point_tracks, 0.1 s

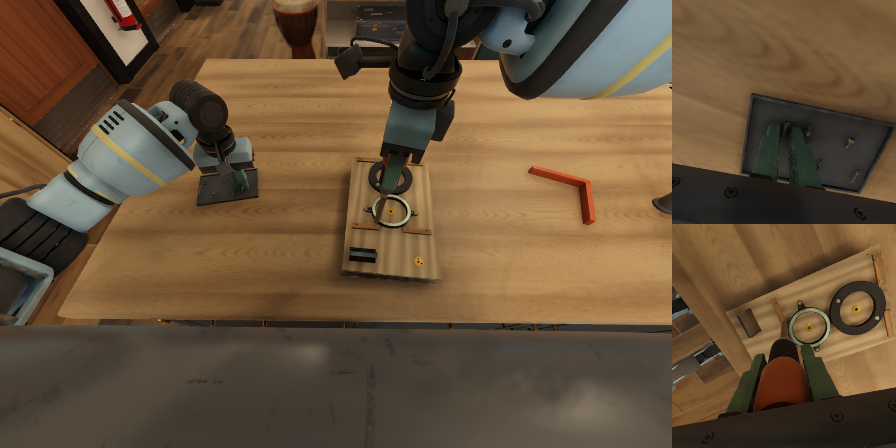R 86 -81 362, -2 51 86, 27 -83 50, 37. L -239 -97 591, 0 52 86, -99 15 -9, 11. Base. Camera 473, 0 -51 -86
0: (415.6, 93.1, 0.259)
1: (388.0, 183.7, 0.348)
2: (393.6, 157.4, 0.376)
10: (219.8, 146.1, 0.488)
11: (233.5, 185.1, 0.589)
12: (246.3, 183.4, 0.592)
base: (0.000, 0.000, 0.000)

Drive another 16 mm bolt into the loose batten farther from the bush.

0: (415.5, 93.3, 0.259)
1: (389.8, 174.9, 0.357)
2: (391.9, 165.5, 0.367)
10: (219.6, 146.4, 0.489)
11: (233.4, 185.3, 0.590)
12: (246.1, 183.6, 0.593)
